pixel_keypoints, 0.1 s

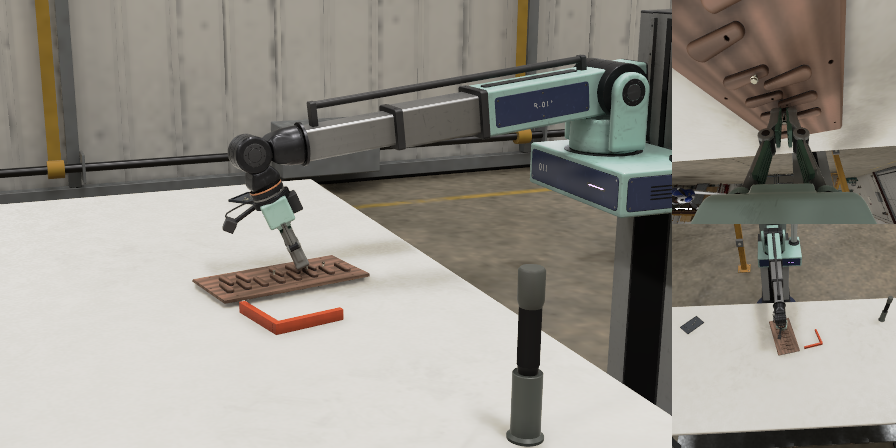R -69 68 1938, 39 87 30, -17 -25 95, 6. Base. Camera 601, -1 -97 -26

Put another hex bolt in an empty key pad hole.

R437470500464555499462547501 B500500500
